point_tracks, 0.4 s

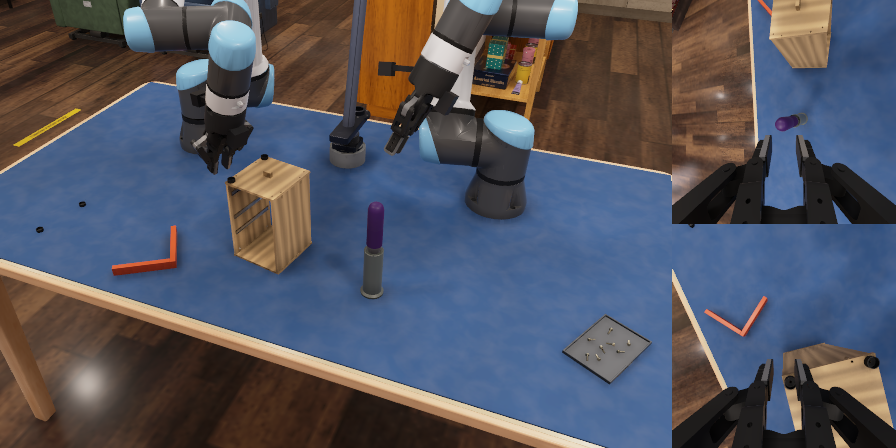R -233 -128 1197, -22 63 75, 72 -41 56, 24. L 112 -150 1071, -44 81 39, 40 -22 89, 28. Camera 845, 0 -81 -59
0: (224.1, 113.8, 1.108)
1: (209.9, 163.3, 1.185)
2: (228.2, 155.7, 1.210)
10: (430.5, 79.2, 1.024)
11: (401.0, 138.2, 1.093)
12: (392.9, 140.7, 1.050)

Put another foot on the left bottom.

0: (184.2, 115.1, 1.156)
1: (175.4, 164.9, 1.230)
2: (193.7, 157.4, 1.255)
10: (430.6, 79.2, 1.024)
11: (401.1, 138.3, 1.092)
12: (393.0, 140.7, 1.050)
